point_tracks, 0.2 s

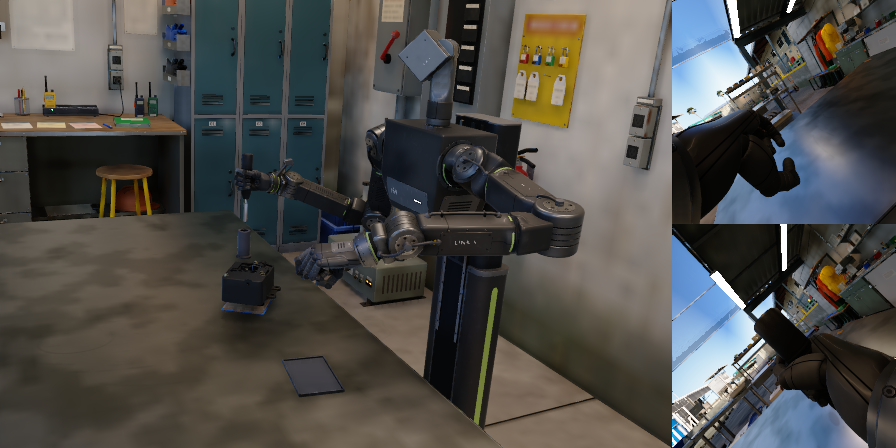R -283 -135 1913, -30 17 -94, -92 -30 24, 0, tips 31 54 86, 16 29 61, 5 28 61, -7 24 58, -18 23 57. L -50 111 1224, -49 78 38, 87 42 26, 9, tips 15 -24 90, 15 -55 91, 6 -37 62, -8 -34 55, -18 -33 50. Base. Camera 699, 6 -96 -28
0: (255.4, 172.8, 2.026)
1: (241.4, 177.8, 1.911)
2: (235.4, 175.9, 1.916)
3: (0.031, 0.054, 0.086)
4: (0.016, 0.029, 0.061)
5: (0.005, 0.028, 0.061)
6: (-0.007, 0.024, 0.058)
7: (-0.018, 0.023, 0.057)
10: (340.2, 232.1, 1.179)
11: (315.3, 285.0, 1.228)
12: (301.5, 278.8, 1.220)
13: (0.015, -0.024, 0.090)
14: (0.015, -0.055, 0.091)
15: (0.006, -0.037, 0.062)
16: (-0.008, -0.034, 0.055)
17: (-0.018, -0.033, 0.050)
base: (0.000, 0.000, 0.000)

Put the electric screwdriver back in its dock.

0: (255.8, 176.5, 2.056)
1: (238.4, 181.3, 1.944)
2: (232.8, 179.2, 1.951)
3: (0.028, 0.063, 0.081)
4: (0.018, 0.038, 0.044)
5: (0.004, 0.037, 0.047)
6: (-0.008, 0.035, 0.042)
7: (-0.019, 0.034, 0.037)
10: (346.4, 227.9, 1.168)
11: (321.5, 286.1, 1.201)
12: (307.6, 279.4, 1.195)
13: (0.015, -0.025, 0.090)
14: (0.015, -0.054, 0.091)
